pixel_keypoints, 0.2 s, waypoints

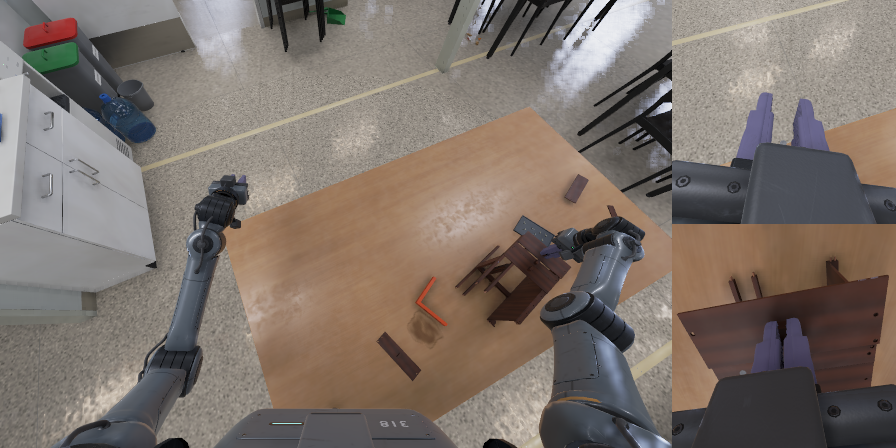R 744 102 786, 0 37 93, 63 72 -29, 7. L -316 -142 726, -11 -54 83, 99 5 16, 22. Base. Head 0 68. Camera 943, 0 -38 -93

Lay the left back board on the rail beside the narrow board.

R743527501707539499711544503 L391457500 B500500500
